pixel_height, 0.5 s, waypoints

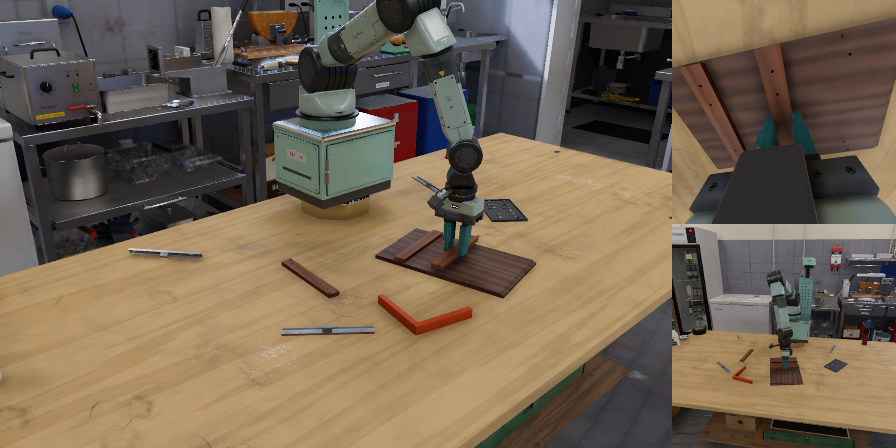R 273 611 1286, 0 100 1, 80 0 -59, 25. Camera 647, 0 40 92, 100 0 0

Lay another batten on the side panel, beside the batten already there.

R454248032500500500475
